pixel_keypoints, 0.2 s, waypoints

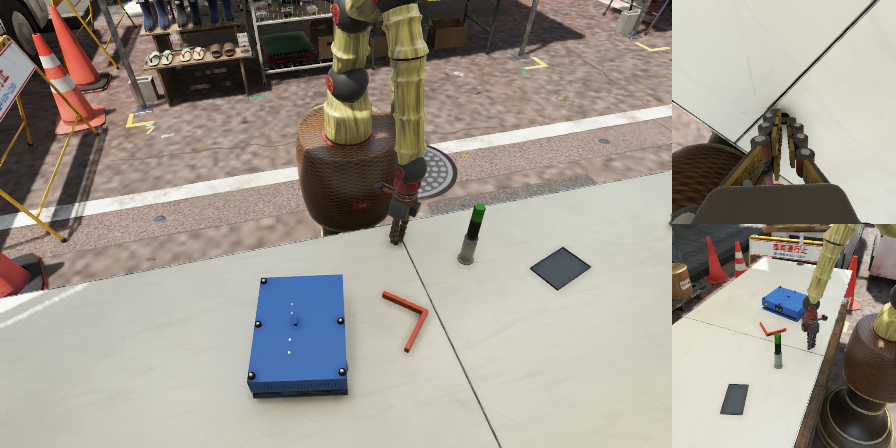R 186 41 1280, -4 68 73, -51 62 -60, 6. Base. Camera 961, -4 -71 -70

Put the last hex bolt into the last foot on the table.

R558476507558515500556520505
